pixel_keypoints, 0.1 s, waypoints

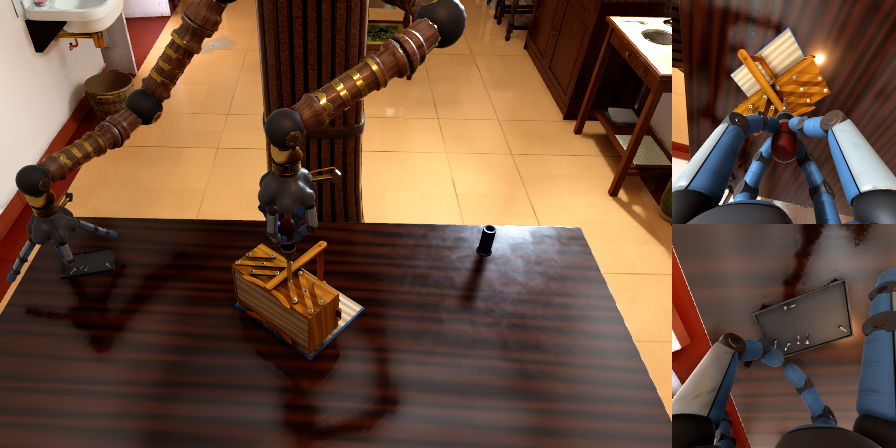R -778 101 1632, -2 75 66, 64 52 -57, 10, tips 0 -15 162, 143 0 160, 0 15 163, -146 0 158. L -112 17 1317, -4 73 69, 88 35 -32, 28, tips 0 23 177, 22 0 177, 1 -24 178, -24 0 178. Base. Camera 1982, 2 -75 -66

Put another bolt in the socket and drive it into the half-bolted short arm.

R219504500229545501235556498t500500500i503500497m500500500r500500500 L450451500457513502446506498t497472481i466501477m499542470r540501472 B500500500
